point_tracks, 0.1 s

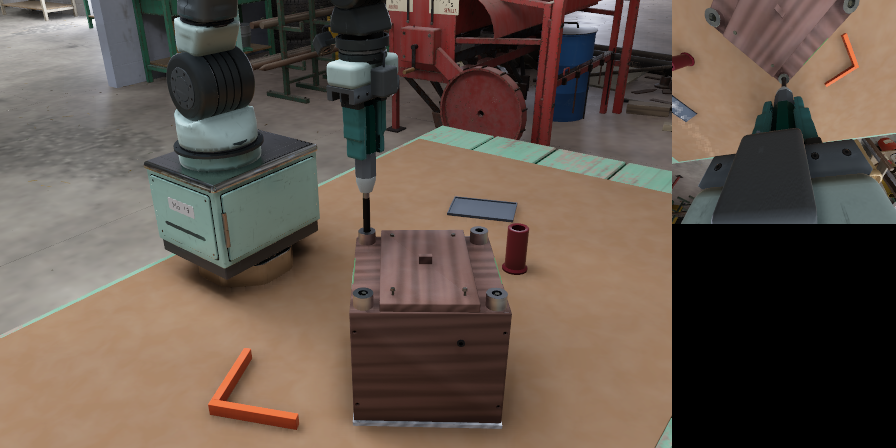R 42 -109 873, 5 89 45, -67 36 -65, 29. Camera 634, -4 -89 -45
0: (362.0, 58.7, 0.820)
1: (375.7, 140.3, 0.889)
2: (353.3, 150.1, 0.857)

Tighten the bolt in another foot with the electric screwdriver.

0: (361.8, 62.0, 0.822)
1: (369.1, 145.9, 0.882)
2: (359.9, 150.0, 0.869)
